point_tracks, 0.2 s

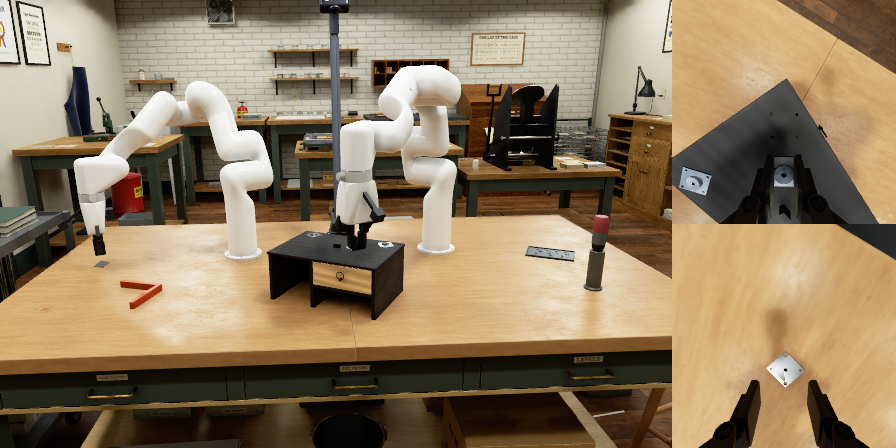R -762 70 1684, 2 96 27, -46 -23 86, 48. L 53 37 1309, 2 96 28, -87 15 -47, 19. Camera 585, -1 -96 -27
0: (92.7, 208.6, 1.651)
1: (98.8, 247.7, 1.655)
2: (97.3, 242.0, 1.713)
10: (355.6, 191.0, 1.276)
11: (349.4, 239.2, 1.300)
12: (362.7, 236.6, 1.318)

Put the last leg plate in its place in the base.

10: (358.6, 194.5, 1.265)
11: (356.0, 242.5, 1.293)
12: (362.8, 241.1, 1.302)
